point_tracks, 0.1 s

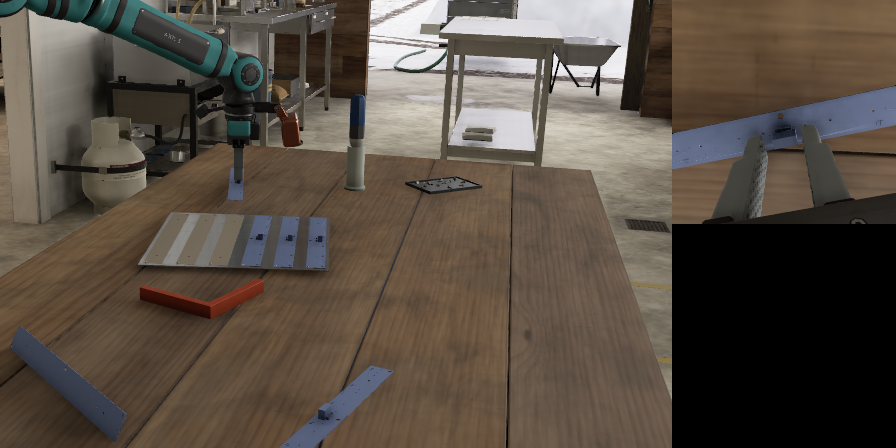R -218 -115 2029, -4 96 28, -9 -29 95, 28. Base. Camera 502, 3 -96 -29
0: (238.3, 118.3, 1.995)
1: (237.6, 174.0, 2.006)
2: (237.8, 169.0, 2.052)
base: (0.000, 0.000, 0.000)

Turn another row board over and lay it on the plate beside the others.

0: (238.7, 121.3, 1.998)
1: (238.0, 176.9, 2.009)
2: (238.2, 171.8, 2.055)
